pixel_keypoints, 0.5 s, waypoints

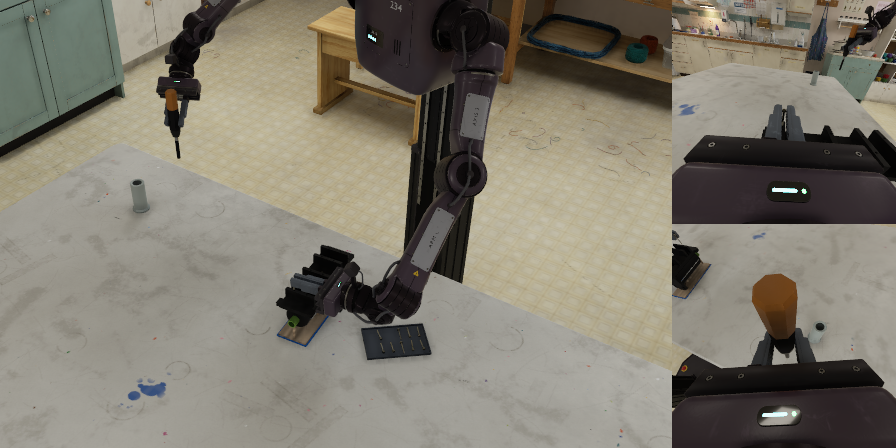R -439 -277 2149, -10 97 -22, -99 -8 8, 28. L -86 127 1777, -89 -23 39, 45 -56 70, 6. Base. Camera 1332, 1 -79 -61

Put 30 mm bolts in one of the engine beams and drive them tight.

R345285500342346500335346499 L509605502464581500459588503 B500500500
